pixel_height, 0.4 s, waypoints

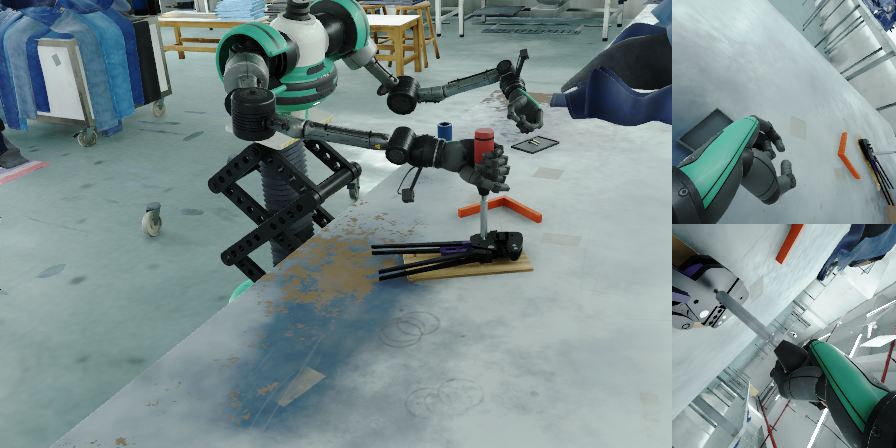R 281 540 1255, 59 10 -80, 78 19 60, 0, tips 37 65 102, 19 34 74, 6 33 74, -9 28 70, -21 27 69. L 443 637 1854, -51 30 -80, -82 -45 35, 5, tips 18 -32 107, 18 -62 108, 7 -44 74, -10 -40 66, -21 -39 60. Base. Camera 720, -4 43 90, 100 9 0

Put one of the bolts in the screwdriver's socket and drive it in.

R507182175501499501500t498509494i502510477m500509481r499511477l498513477 L519124083500500500499t500500500i500500500m500500499r500500500l499500500 B500500500
